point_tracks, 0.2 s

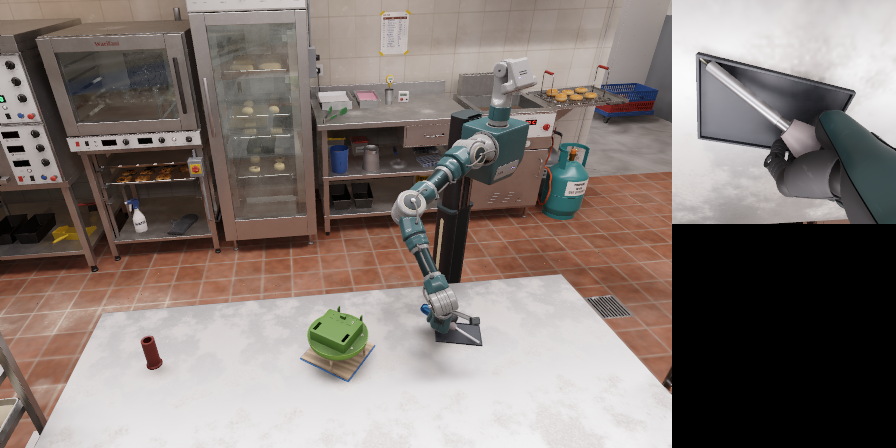R 389 310 1528, 46 -12 88, -30 91 28, 0, tips 35 63 103, 20 36 69, 5 35 69, -9 31 65, -22 30 63. Base. Camera 1069, -2 -87 -50
0: (440.4, 325.4, 1.423)
1: (450.6, 311.7, 1.525)
2: (448.4, 316.7, 1.531)
3: (0.035, 0.063, 0.103)
4: (0.020, 0.036, 0.069)
5: (0.005, 0.035, 0.069)
6: (-0.009, 0.031, 0.065)
7: (-0.022, 0.030, 0.063)
base: (0.000, 0.000, 0.000)

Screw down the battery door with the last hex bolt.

0: (440.9, 325.2, 1.427)
1: (452.2, 311.5, 1.528)
2: (449.9, 316.5, 1.534)
3: (0.034, 0.065, 0.102)
4: (0.022, 0.046, 0.056)
5: (0.005, 0.047, 0.059)
6: (-0.010, 0.044, 0.054)
7: (-0.022, 0.040, 0.048)
base: (0.000, 0.000, -0.001)
